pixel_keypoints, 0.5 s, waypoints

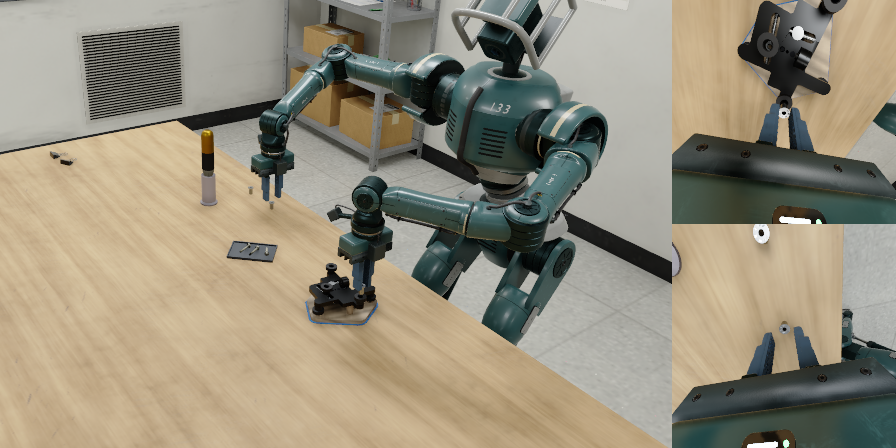R -176 -81 2018, -6 88 48, 78 -25 57, 28. L 55 123 1559, -6 88 48, 78 -26 57, 15. Base. Camera 948, 6 -88 -48

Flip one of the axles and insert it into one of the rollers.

R436395500 L529516502528586499521591505 B500500500
